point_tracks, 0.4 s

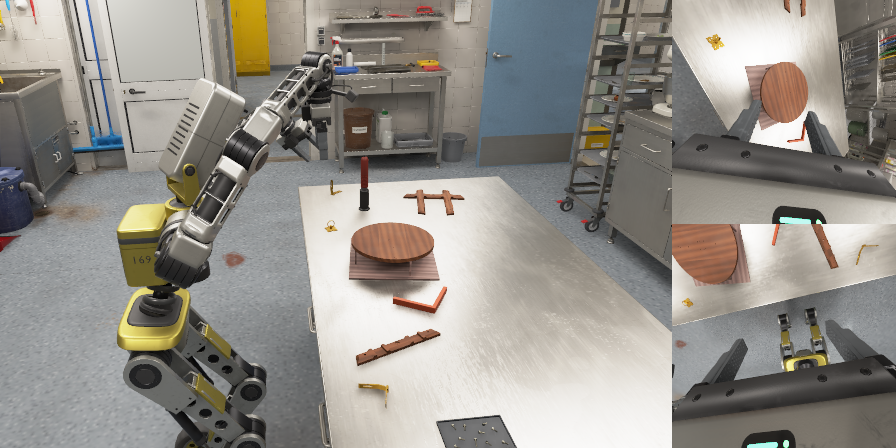R -37 -199 1420, 5 89 46, 11 45 -89, 110. L -71 -233 1814, 66 59 46, 72 -32 -62, 62. Base. Camera 926, -1 -91 -42
0: (317.9, 100.3, 1.366)
1: (318.6, 138.3, 1.478)
2: (323.0, 154.8, 1.363)
10: (287.8, 128.3, 1.759)
11: (322.1, 147.5, 1.789)
12: (304.9, 157.5, 1.839)
base: (0.000, 0.000, 0.000)

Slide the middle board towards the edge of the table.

0: (318.0, 100.2, 1.366)
1: (318.6, 138.3, 1.478)
2: (323.0, 154.8, 1.363)
10: (289.6, 145.5, 1.772)
11: (323.7, 164.1, 1.789)
12: (313.6, 166.8, 1.853)
